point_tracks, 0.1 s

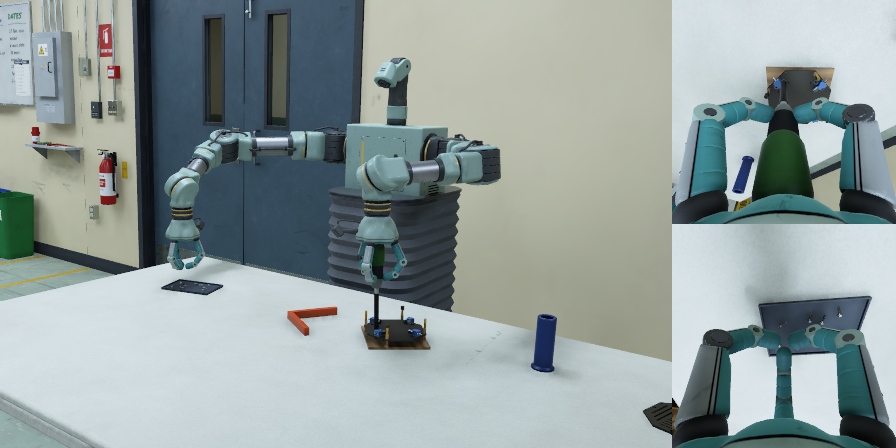R -447 131 1900, -2 98 18, 60 16 -78, 10, tips 0 -13 133, 12 7 133, -11 7 133. L 92 128 1465, 0 99 14, -57 -12 81, 23, tips 0 20 132, 17 -10 131, -17 -10 132. Base. Camera 538, 3 -98 -18
0: (181.5, 227.4, 1.878)
1: (180.1, 266.5, 1.911)
2: (184.4, 268.7, 1.888)
3: (0.000, -0.013, 0.133)
4: (0.012, 0.007, 0.133)
5: (-0.011, 0.007, 0.133)
10: (376.2, 227.2, 1.448)
11: (369.8, 277.9, 1.483)
12: (381.7, 281.6, 1.448)
13: (0.000, 0.020, 0.132)
14: (0.017, -0.010, 0.131)
15: (-0.017, -0.010, 0.132)
base: (0.000, 0.000, 0.000)

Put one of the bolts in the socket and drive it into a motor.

0: (181.5, 227.3, 1.878)
1: (180.1, 266.5, 1.911)
2: (184.4, 268.7, 1.888)
5: (-0.012, 0.006, 0.133)
10: (376.4, 227.8, 1.449)
11: (371.9, 279.0, 1.479)
12: (379.8, 281.5, 1.455)
13: (0.000, 0.004, 0.122)
14: (-0.004, 0.003, 0.113)
15: (0.004, 0.003, 0.115)
